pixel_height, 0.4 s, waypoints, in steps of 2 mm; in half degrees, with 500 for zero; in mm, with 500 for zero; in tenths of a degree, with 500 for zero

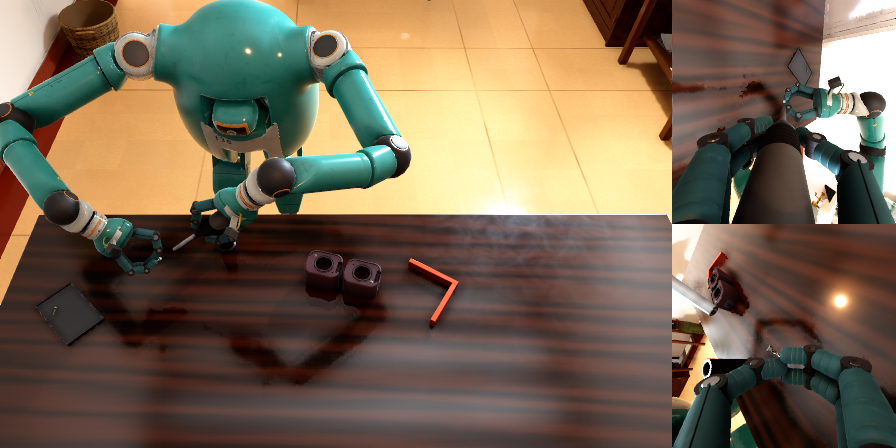R -403 1064 762, 70 71 -7, -61 54 -59, 0, tips 0 -5 128, 12 4 130, -12 4 130. L -266 918 741, -69 72 6, -71 -69 9, 24, tips 0 20 145, 12 -20 147, -12 -23 147. Base. Camera 1935, 1 77 64, 100 -1 0

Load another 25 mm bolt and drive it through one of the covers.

R156261433501501500501t500501499i500498499m500499499 L197231501490510500485t500482492i500515495m500515496 B500500500
